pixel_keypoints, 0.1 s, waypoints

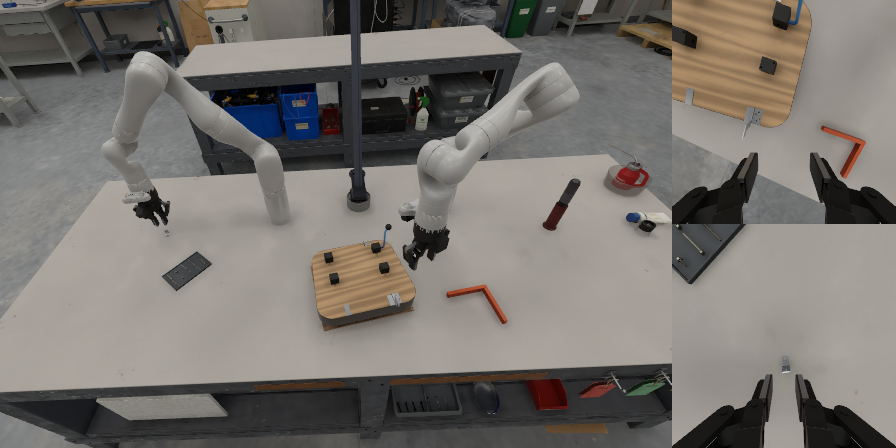R -687 -16 1263, 7 75 66, -99 14 -5, 25. L 235 94 880, 5 71 70, 86 -39 33, 56. Camera 929, -5 -71 -71

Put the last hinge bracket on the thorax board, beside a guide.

R312461511333495512318501507 L622460479619498490606523474
